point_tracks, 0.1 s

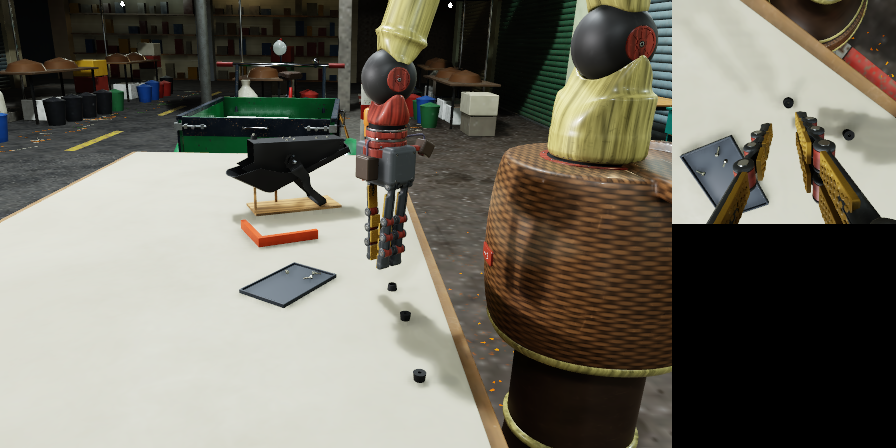R 74 45 910, -2 95 32, 58 27 -77, 28. Base. Camera 400, 1 -95 -31
0: (383.2, 179.3, 0.871)
1: (370.9, 245.7, 0.928)
2: (389.7, 254.6, 0.891)
base: (0.000, 0.000, 0.000)

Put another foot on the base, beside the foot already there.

0: (384.6, 184.3, 0.869)
1: (372.2, 250.9, 0.925)
2: (391.4, 259.9, 0.887)
